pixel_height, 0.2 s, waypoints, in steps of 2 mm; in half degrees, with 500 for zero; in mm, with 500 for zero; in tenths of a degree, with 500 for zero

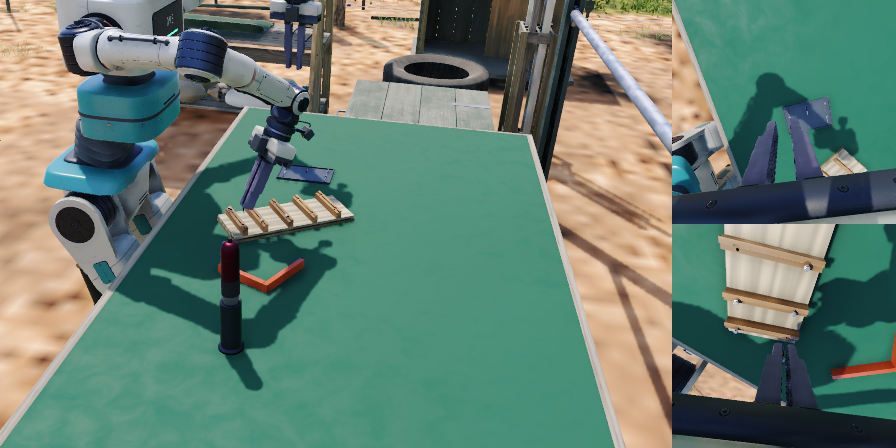R -158 752 1490, -36 91 -21, 51 1 -86, 6. L -82 552 1941, 0 100 0, 97 0 -22, 18. Base. Camera 1598, 3 47 88, 100 -6 0

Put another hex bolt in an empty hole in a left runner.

R245208416496505507494 L293063523 B500500500
